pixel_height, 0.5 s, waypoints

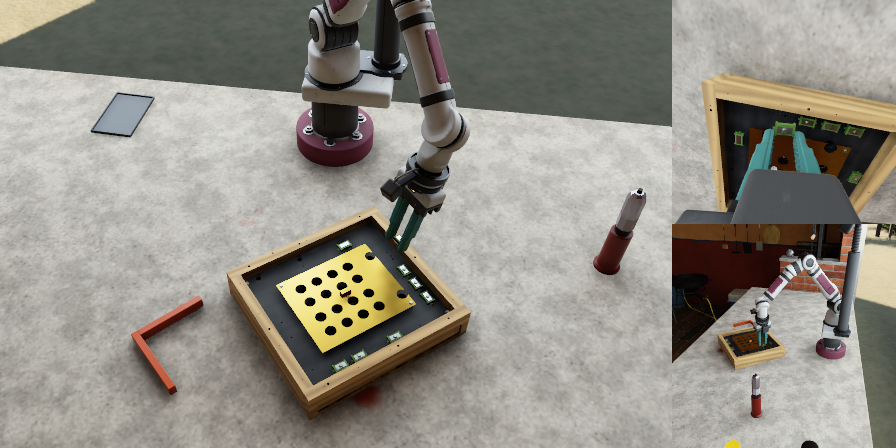R 108 864 766, -23 97 -4, 57 10 -82, 22. Camera 966, 0 73 68, 100 0 0

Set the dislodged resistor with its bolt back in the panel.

R388245084503508475495
